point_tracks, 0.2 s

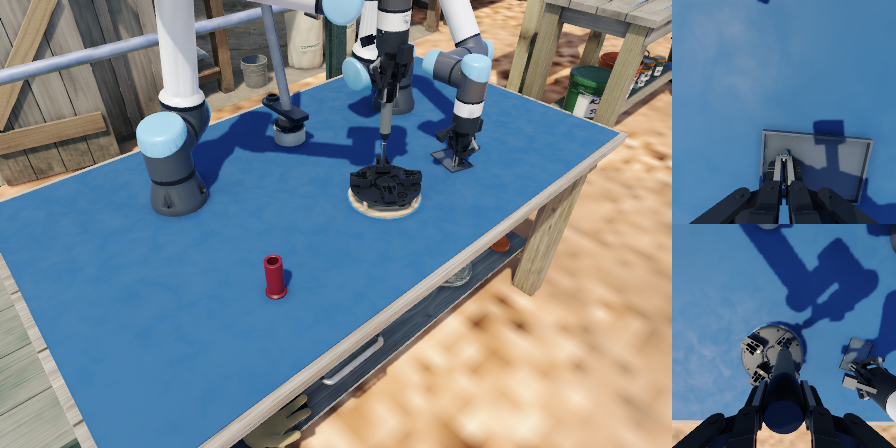R 129 -330 1167, 0 77 64, 75 -42 51, 35. L 360 -193 1397, 0 76 65, -50 -56 66, 3. Camera 788, 0 -76 -65
0: (391.2, 39.1, 1.091)
1: (379.8, 91.9, 1.153)
2: (395.2, 85.7, 1.181)
10: (464.5, 120.5, 1.319)
11: (454.7, 155.5, 1.404)
12: (459.9, 159.1, 1.389)

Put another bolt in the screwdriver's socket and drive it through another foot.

0: (391.3, 38.6, 1.090)
1: (381.2, 91.0, 1.155)
2: (394.0, 85.8, 1.178)
10: (464.5, 120.8, 1.320)
11: (454.6, 155.7, 1.405)
12: (459.8, 159.4, 1.390)
